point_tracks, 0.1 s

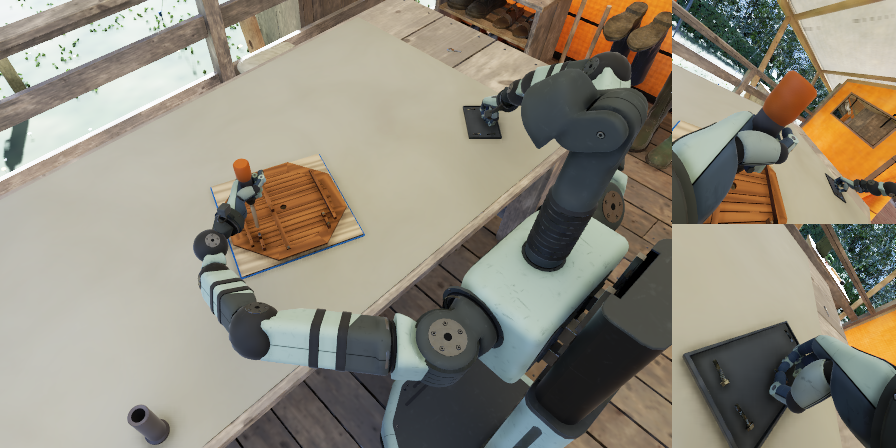R 462 -312 1485, 4 62 78, -26 -75 61, 0, tips 15 33 90, 16 44 91, 6 37 54, -8 35 48. L -149 -99 1085, 88 -41 22, 46 68 -57, 0, tips 29 -53 87, 17 -31 58, 5 -30 58, -8 -28 52. Base. Camera 994, -4 -62 -79
0: (494.4, 88.5, 1.391)
1: (487.2, 123.3, 1.479)
2: (484.3, 119.2, 1.491)
3: (0.015, 0.033, 0.090)
4: (0.016, 0.044, 0.091)
5: (0.006, 0.037, 0.054)
6: (-0.008, 0.035, 0.048)
10: (218.3, 200.0, 1.058)
11: (270.3, 181.4, 1.080)
12: (266.9, 175.8, 1.091)
13: (0.029, -0.053, 0.087)
14: (0.017, -0.031, 0.058)
15: (0.005, -0.030, 0.058)
16: (-0.008, -0.028, 0.052)
base: (0.000, 0.000, 0.000)

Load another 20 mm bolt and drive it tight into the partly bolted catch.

0: (494.9, 87.3, 1.388)
1: (487.7, 122.2, 1.476)
2: (484.8, 118.2, 1.488)
3: (0.015, 0.035, 0.090)
4: (0.017, 0.042, 0.090)
6: (-0.008, 0.035, 0.049)
10: (218.2, 199.8, 1.058)
11: (270.3, 181.4, 1.079)
12: (266.8, 175.6, 1.091)
13: (0.028, -0.055, 0.085)
14: (0.018, -0.039, 0.047)
15: (0.005, -0.039, 0.047)
16: (-0.009, -0.037, 0.044)
base: (0.000, 0.000, 0.001)
